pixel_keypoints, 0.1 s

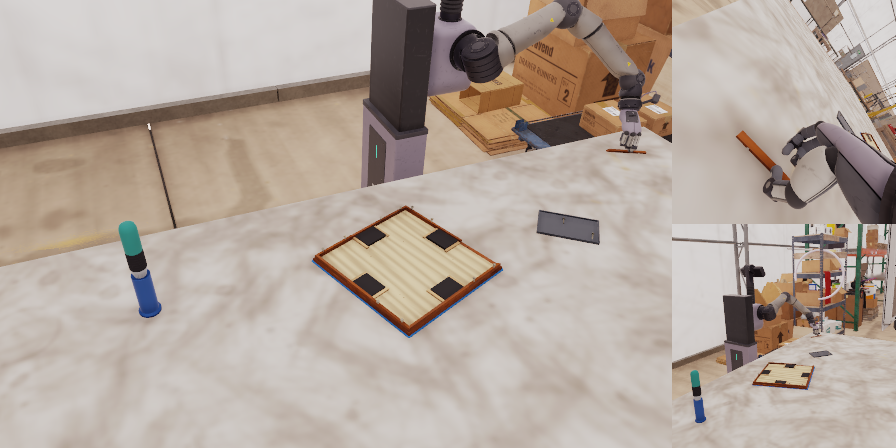R 873 -225 1758, 1 79 62, -14 61 -78, 10, tips 15 24 90, 14 56 92, 5 36 62, -9 34 55. Base. Camera 914, 0 -79 -61

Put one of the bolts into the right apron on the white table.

R796329484783381482785387486t500505498i501495498m500500498r500500498 B500500500
